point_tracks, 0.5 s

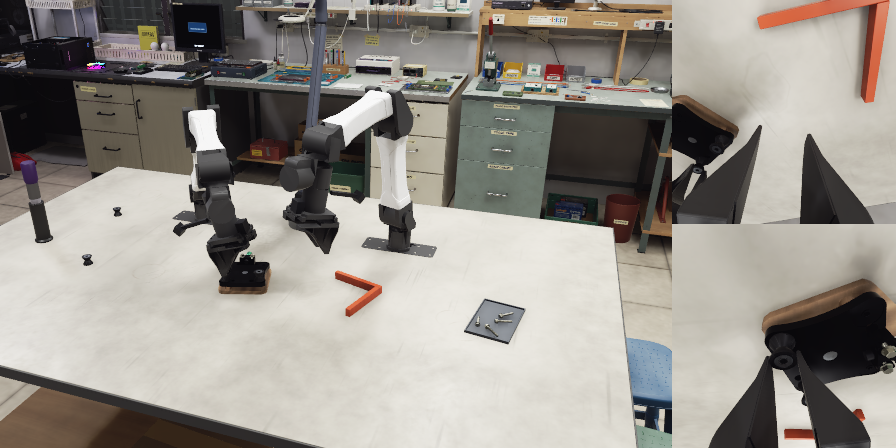R -265 108 1504, 27 90 35, 21 -41 89, 24. L -31 50 1463, -17 93 32, 50 36 -79, 40. Camera 777, -1 -91 -41
0: (206.5, 223.0, 1.462)
1: (220.3, 272.7, 1.485)
2: (226.9, 264.1, 1.523)
10: (330.6, 195.7, 1.425)
11: (328.1, 249.8, 1.439)
12: (315.7, 239.9, 1.487)

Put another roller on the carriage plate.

0: (206.6, 223.9, 1.463)
1: (219.2, 275.0, 1.479)
2: (228.1, 263.3, 1.531)
10: (330.7, 195.7, 1.425)
11: (328.1, 249.8, 1.439)
12: (315.8, 239.9, 1.487)
